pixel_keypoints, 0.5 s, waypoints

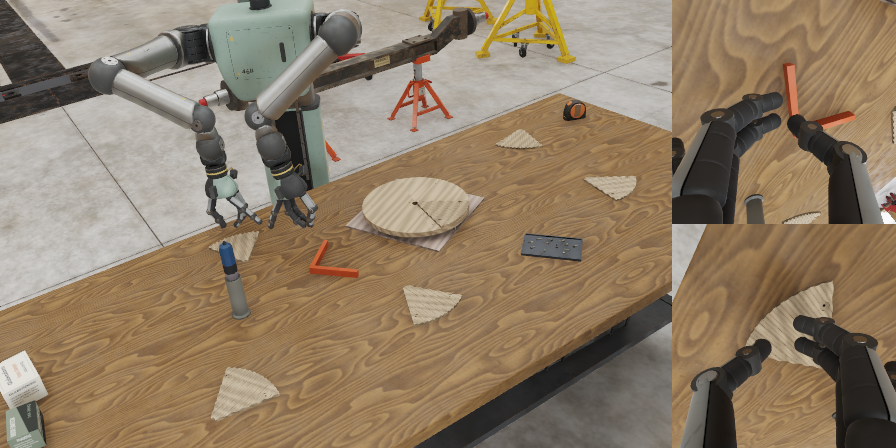R -304 -4 1896, 16 89 42, 96 -4 -29, 22, tips 0 -22 145, 23 18 147, 0 18 147, -23 102 129. L -83 -5 1788, 36 85 39, 80 -7 -59, 5, tips 0 13 145, 23 -10 146, 0 -11 147, -23 -103 129. Base. Camera 1801, -11 -84 -53

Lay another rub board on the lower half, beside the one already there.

R377424520381472532385475533t500514497i500488498m500487498r500496503 L433459481452521473445520480t500500500i500500500m500500500r500501500 B500500500
